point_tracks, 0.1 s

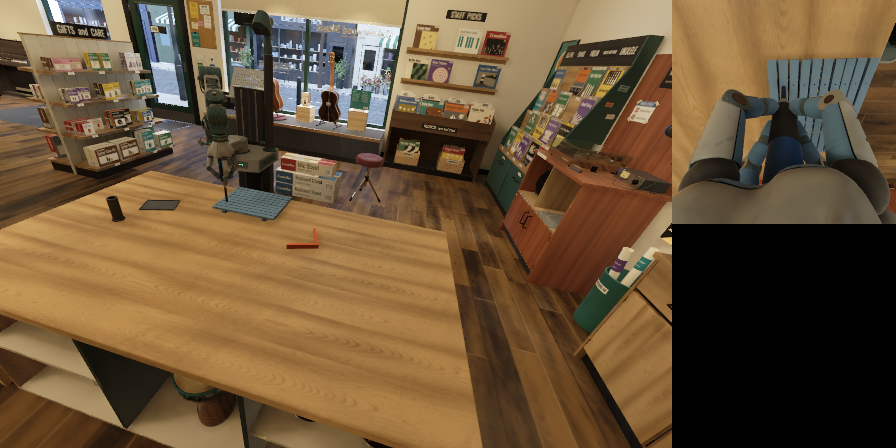R -513 -221 1283, -10 85 51, 85 -20 49, 25, tips 0 -23 156, 23 0 155, 0 22 156, -21 0 156. Base. Camera 695, 10 -85 -51
0: (220.0, 149.0, 1.221)
1: (217.7, 175.4, 1.271)
2: (228.1, 174.3, 1.294)
3: (0.000, -0.023, 0.156)
4: (0.023, 0.000, 0.155)
5: (0.000, 0.022, 0.156)
6: (-0.021, 0.000, 0.156)
base: (0.000, 0.000, 0.000)

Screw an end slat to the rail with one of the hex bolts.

0: (220.0, 149.2, 1.221)
1: (219.5, 175.4, 1.275)
2: (226.4, 174.7, 1.290)
3: (0.001, -0.007, 0.148)
4: (-0.009, -0.002, 0.133)
5: (0.004, -0.001, 0.143)
6: (0.000, -0.003, 0.145)
